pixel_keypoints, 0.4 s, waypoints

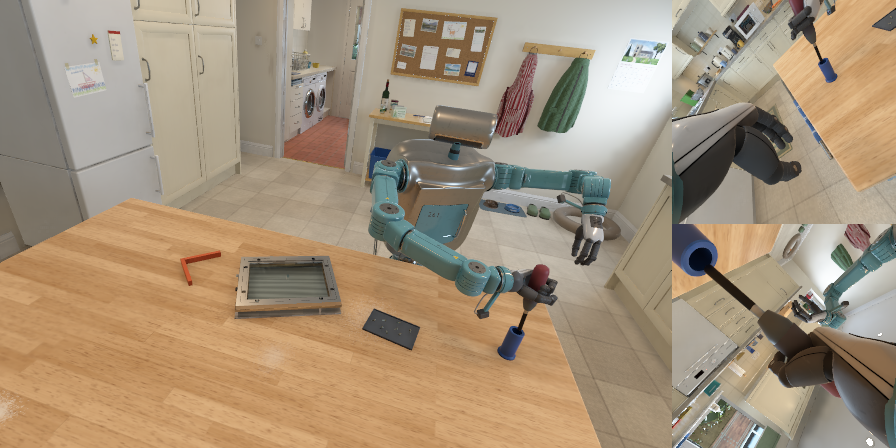R 545 175 831, 82 35 -46, 57 -34 75, 0, tips 35 62 104, 20 35 72, 6 36 73. L 763 104 1093, -10 87 48, 18 -46 87, 30, tips 15 -24 124, 24 -70 125, 7 -69 125. Base. Camera 1501, 10 -87 -48

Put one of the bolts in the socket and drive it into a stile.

R675564487728598487729592487t499504499i501512484m500507481 L756498500735540504743555496t500501500i500500501m500500500
